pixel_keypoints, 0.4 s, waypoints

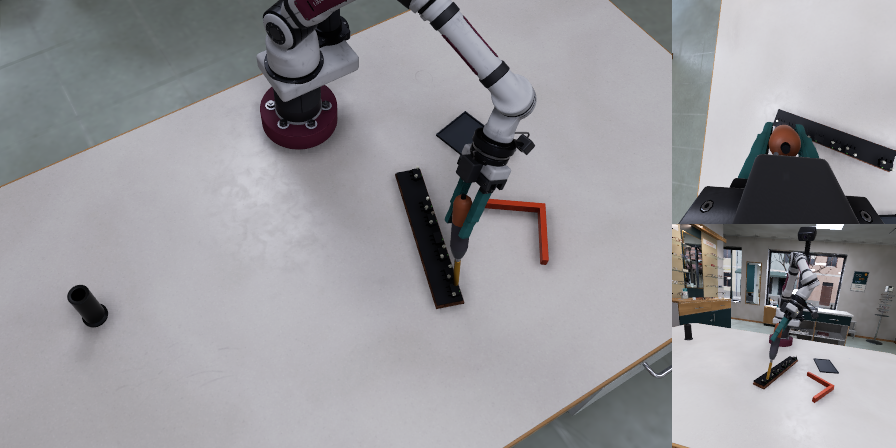R 211 -1 1158, -24 79 57, -45 -61 65, 32. Camera 1184, -1 -51 -86

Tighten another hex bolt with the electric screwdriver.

R635385537617483531611474514
